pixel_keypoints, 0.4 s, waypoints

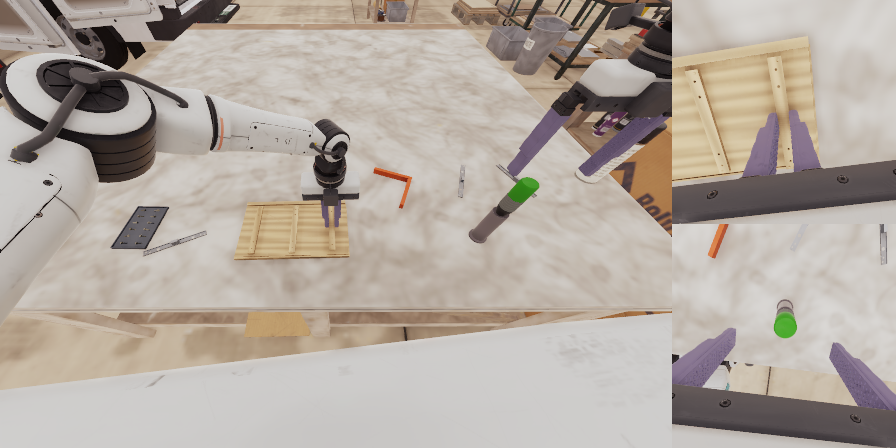R 407 -107 420, 0 57 82, 100 1 0, 128. L -12 -6 627, 0 57 82, 100 -2 1, 15. Base. Camera 552, 0 -57 -82

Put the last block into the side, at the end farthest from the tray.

R781318497674414496755414498 L494454510498497508491497508 B500500500
